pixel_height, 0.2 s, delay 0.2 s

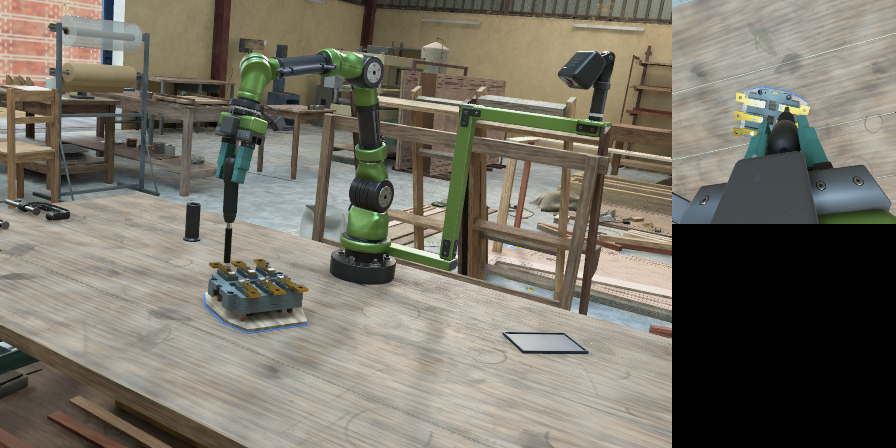R -190 249 1369, -14 97 -20, -80 1 60, 35. Camera 532, 2 23 97, 99 -10 0

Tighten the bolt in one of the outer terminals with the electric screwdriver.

R231177278500500500465
